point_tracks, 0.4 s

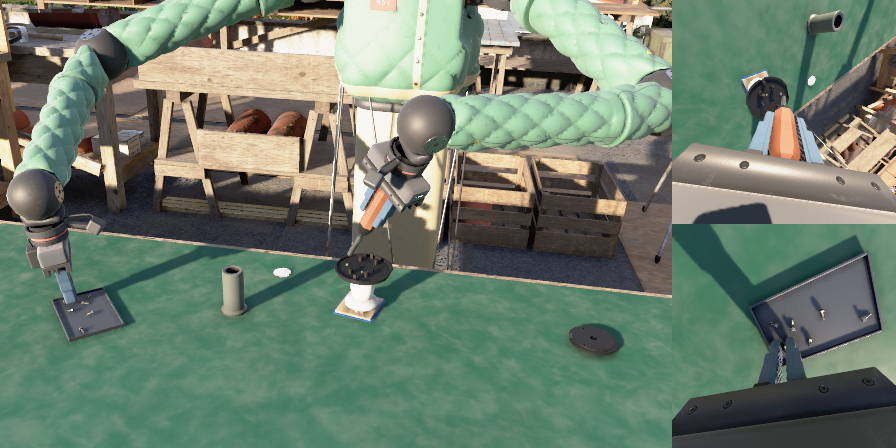R -501 132 1216, 9 88 47, 37 40 -84, 8. L 65 -20 1110, -33 61 72, -54 -75 39, 29. Base. Camera 668, 3 -91 -42
0: (49.9, 237.8, 1.160)
1: (68.8, 289.6, 1.228)
2: (69.2, 296.9, 1.205)
10: (401.1, 164.1, 1.024)
11: (365.0, 200.9, 1.119)
12: (380.8, 221.9, 1.100)
base: (0.000, 0.000, 0.000)

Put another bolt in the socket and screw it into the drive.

0: (51.0, 239.8, 1.162)
1: (69.3, 291.3, 1.230)
2: (69.7, 298.9, 1.206)
10: (401.2, 163.6, 1.023)
11: (369.6, 206.5, 1.113)
12: (376.1, 215.2, 1.106)
